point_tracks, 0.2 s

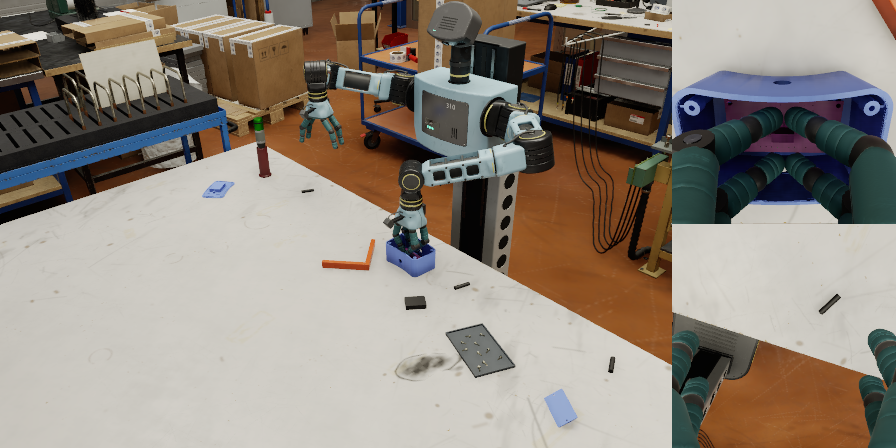R -47 -271 1875, 6 86 51, -84 -23 49, 112, tips 19 -64 131, 19 64 131, -19 64 131, -19 -64 131. L 203 68 1596, 5 86 51, -60 -38 70, 0, tips 19 8 130, 19 -9 129, -19 -7 129, -19 9 129. Base. Camera 929, -6 -86 -51
0: (317.4, 102.8, 1.814)
1: (337.6, 141.9, 1.842)
2: (303.7, 135.6, 1.907)
3: (0.019, -0.064, 0.131)
4: (0.019, 0.064, 0.131)
5: (-0.019, 0.064, 0.131)
6: (-0.019, -0.064, 0.131)
10: (409.9, 209.5, 1.535)
11: (406.6, 246.2, 1.603)
12: (411.7, 249.2, 1.589)
13: (0.019, 0.008, 0.130)
14: (0.019, -0.009, 0.129)
15: (-0.019, -0.007, 0.129)
16: (-0.019, 0.009, 0.129)
base: (0.000, 0.000, 0.000)

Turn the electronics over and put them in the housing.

0: (317.5, 102.7, 1.814)
1: (337.7, 141.9, 1.842)
2: (303.7, 135.5, 1.907)
3: (0.019, -0.065, 0.131)
10: (409.8, 214.2, 1.543)
11: (407.0, 250.4, 1.612)
12: (412.0, 253.4, 1.598)
13: (0.019, 0.006, 0.129)
14: (0.019, -0.004, 0.127)
15: (-0.019, -0.003, 0.127)
16: (-0.019, 0.003, 0.127)
